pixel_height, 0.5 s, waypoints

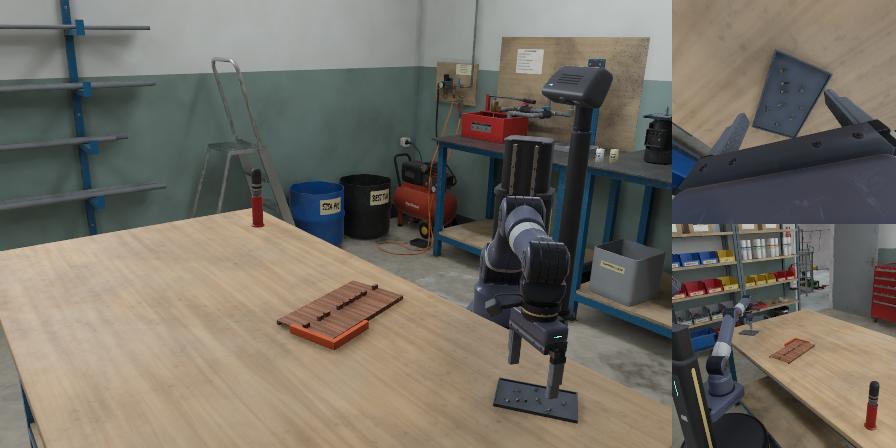R 367 598 979, 0 100 1, -29 -1 96, 110. Base. Camera 660, 0 30 95, 100 0 0

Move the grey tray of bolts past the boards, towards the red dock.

R534374059500570501500 B500500500
